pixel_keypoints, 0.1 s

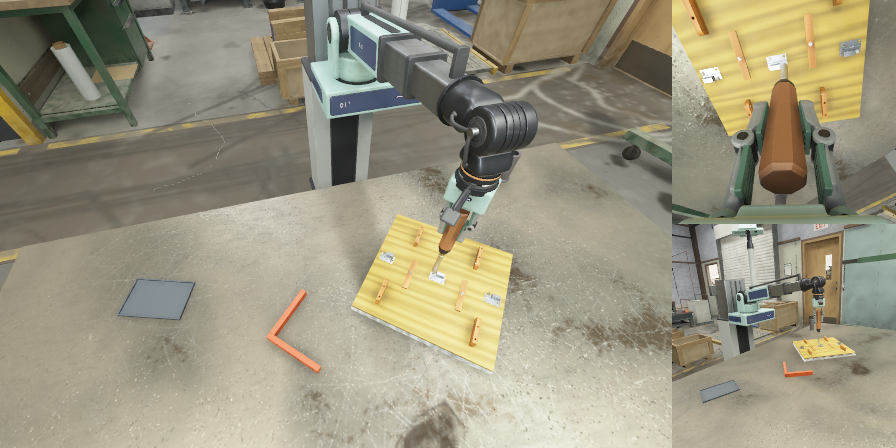R 234 11 606, 1 64 76, -81 -44 38, 27. Base. Camera 670, -1 -64 -77

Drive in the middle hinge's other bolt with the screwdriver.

R635441501623511506608502495
